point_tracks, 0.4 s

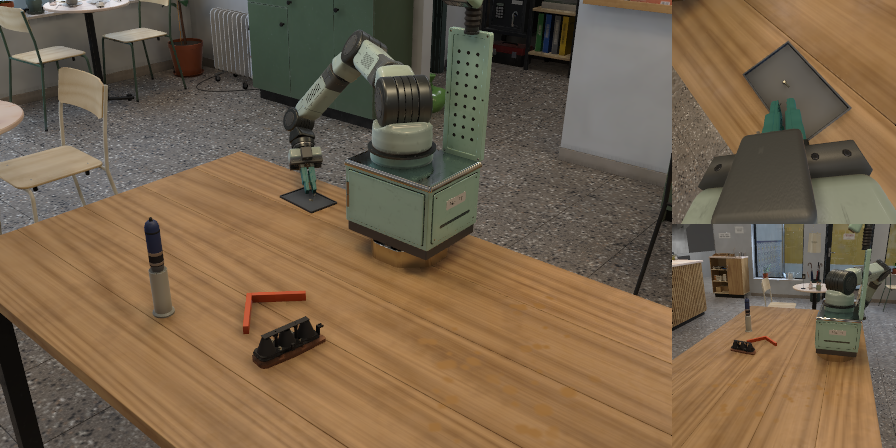R -75 -105 2137, 17 92 -34, -98 11 -19, 10. Camera 883, -1 -89 -45
0: (303.1, 150.7, 2.178)
1: (314.4, 186.7, 2.140)
2: (304.4, 187.7, 2.135)

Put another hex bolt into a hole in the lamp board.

0: (305.2, 143.1, 2.129)
1: (315.4, 183.4, 2.131)
2: (304.3, 184.5, 2.125)
